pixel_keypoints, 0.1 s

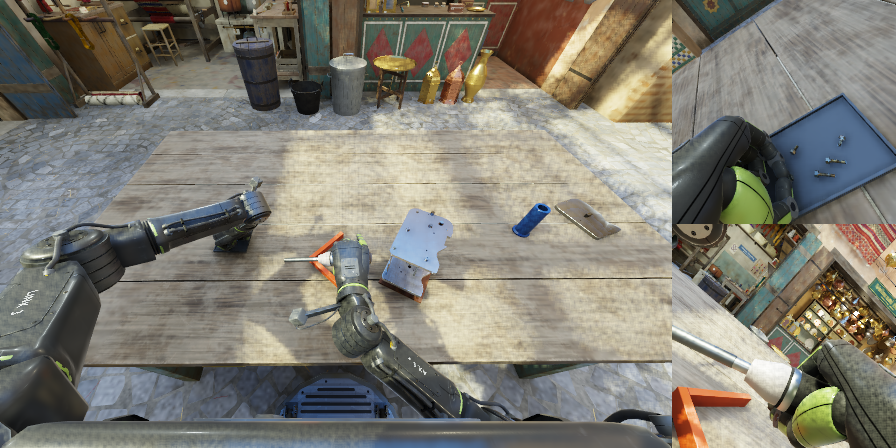R 16 75 588, 3 1 100, -8 -100 1, 0, tips 15 41 123, 21 47 124, 4 45 121, -12 47 122, -27 89 109. L -296 51 728, 0 51 86, 100 0 0, 0, tips 18 -40 105, 19 -52 107, 7 -44 67, -10 -41 60, -21 -40 54. Base. Head 0 50. Camera 588, 0 -64 -77

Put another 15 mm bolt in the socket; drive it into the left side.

R506554499506549499505537499t509525489i497475485m500499499r500500500l500500500 L387492501408523500399523500t501497499i501504498m500500499r500499499l500500499 B500500500
